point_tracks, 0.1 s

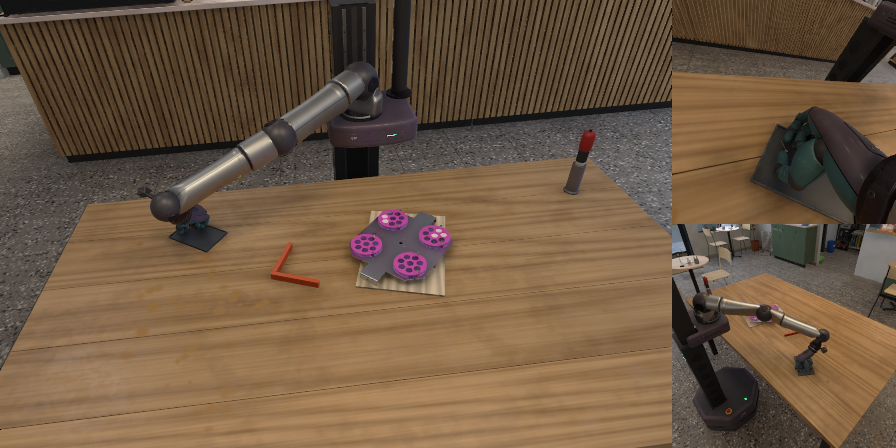R -447 16 1415, -26 64 72, 46 -58 68, 6, tips 17 32 106, 18 62 108, 6 43 74, -10 40 66, -21 40 60. Base. Camera 877, -4 -78 -62
0: (189.1, 201.6, 1.329)
1: (184.9, 230.8, 1.407)
2: (190.7, 225.8, 1.424)
3: (0.017, 0.032, 0.106)
4: (0.018, 0.062, 0.108)
5: (0.006, 0.043, 0.074)
6: (-0.010, 0.040, 0.066)
7: (-0.021, 0.040, 0.060)
base: (0.000, 0.000, 0.000)

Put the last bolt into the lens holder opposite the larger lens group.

0: (189.4, 202.1, 1.330)
1: (185.0, 231.3, 1.408)
2: (190.9, 226.2, 1.426)
3: (0.017, 0.031, 0.106)
4: (0.017, 0.063, 0.108)
